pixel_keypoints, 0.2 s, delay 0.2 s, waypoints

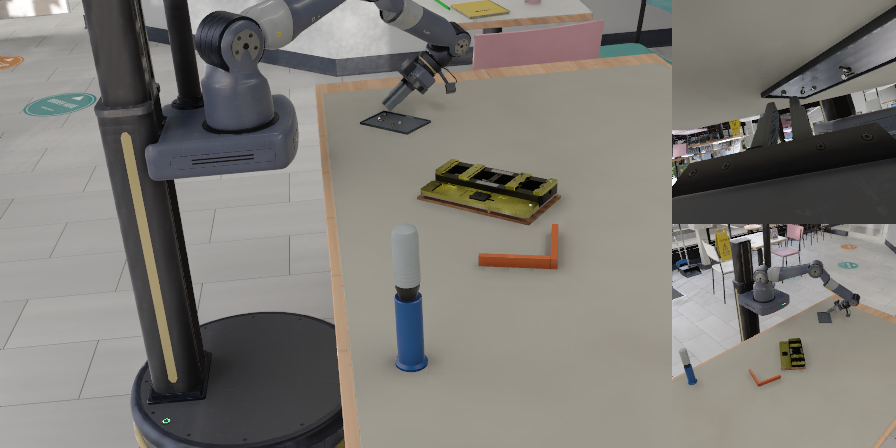R 133 -302 2235, -71 70 13, 24 41 -88, 17. Base. Camera 763, -8 -89 -44

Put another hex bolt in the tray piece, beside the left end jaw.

R586268500550317499554322501 B500500500
